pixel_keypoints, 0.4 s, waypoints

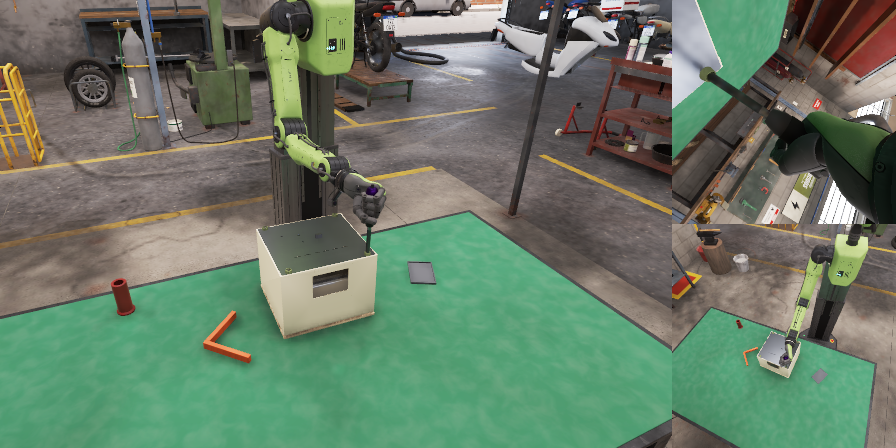R 70 -16 1050, -14 54 -83, 99 12 -10, 0, tips 35 64 102, 20 38 67, 5 37 66, -10 35 61. Base. Camera 846, 1 -87 -49

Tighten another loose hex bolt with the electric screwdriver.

R532455501523491501532493501t499501499i501508490m500508494r500510493 B500500500
